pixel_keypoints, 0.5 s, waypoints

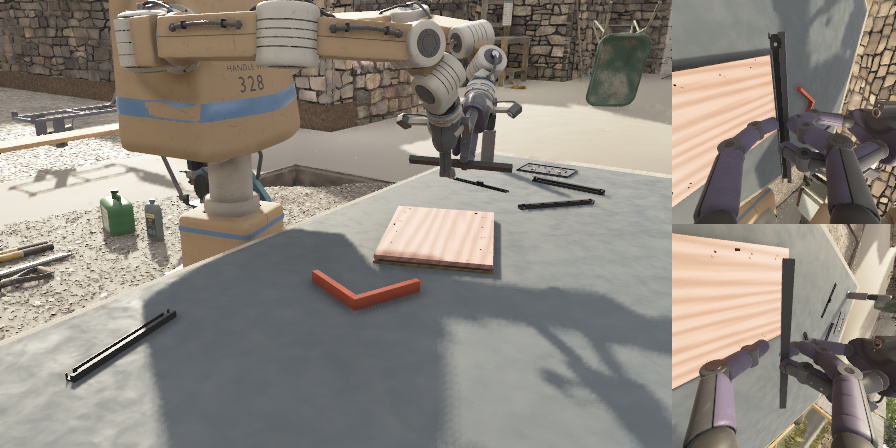R 225 -120 1164, 27 46 85, 26 -88 39, 34, tips 0 -26 146, 0 25 146. L 248 -123 1168, -28 87 -41, -25 -47 -85, 7, tips 0 11 145, 0 -13 146. Base. Camera 1196, 0 -95 -33

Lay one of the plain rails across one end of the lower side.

R603280397607370404614328408t500497500i500503500 L633328513623406531623412527t500470481i500543469 B500500500
